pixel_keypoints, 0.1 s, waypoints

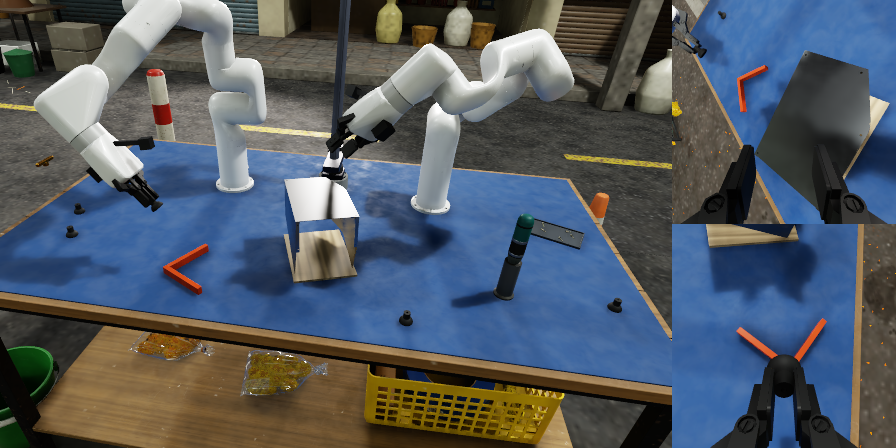R -443 -69 1029, 59 73 34, 0 42 -91, 15. L 16 -181 1013, -69 55 47, 62 12 77, 46. Camera 705, 4 -85 -53

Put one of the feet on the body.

R295377521341421500338426513 L537343518498383512485377503
